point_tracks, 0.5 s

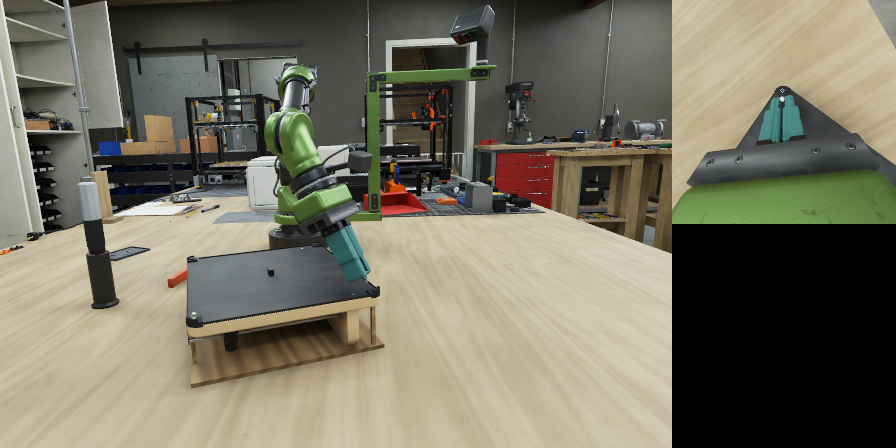R 30 66 598, 44 90 -1, -43 20 -88, 6. Camera 301, -3 -98 -20
0: (318.7, 194.0, 0.599)
1: (359.3, 266.3, 0.609)
2: (352.2, 271.7, 0.586)

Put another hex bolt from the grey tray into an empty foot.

0: (325.8, 197.6, 0.596)
1: (365.7, 270.8, 0.603)
2: (360.4, 275.2, 0.585)
